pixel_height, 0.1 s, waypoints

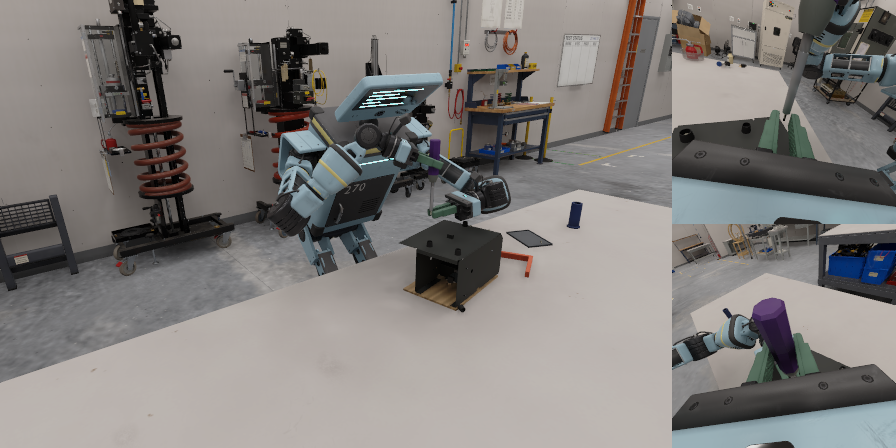R 272 251 1136, 93 38 -4, -4 0 -100, 27. L 271 399 1140, -94 13 -32, -33 0 95, 14. Base. Camera 624, -1 35 94, 100 4 0

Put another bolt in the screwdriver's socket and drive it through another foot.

R434162374500499500473 L433212226500500499500 B500500501
